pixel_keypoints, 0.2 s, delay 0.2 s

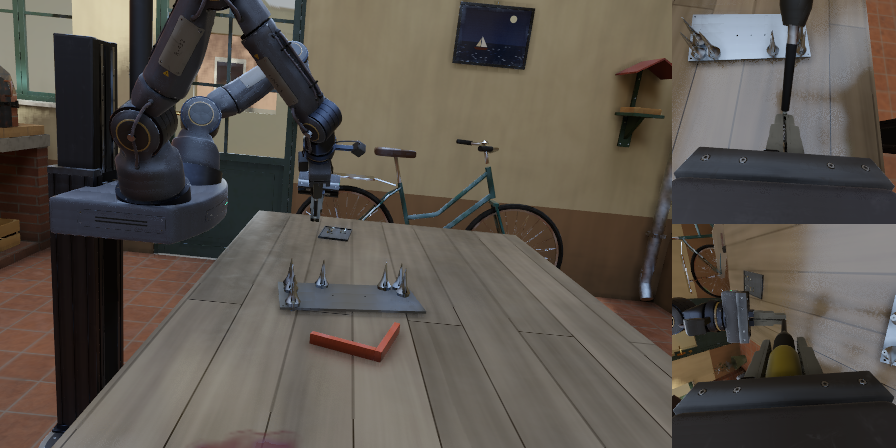R -45 -90 1197, -7 53 84, 8 85 -53, 35. L -55 -20 1323, -9 91 -41, -99 -10 -1, 2. Base. Camera 415, 9 -97 -23

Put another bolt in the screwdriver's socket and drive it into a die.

R481397509480440501480451516 L483429500475487500480488500
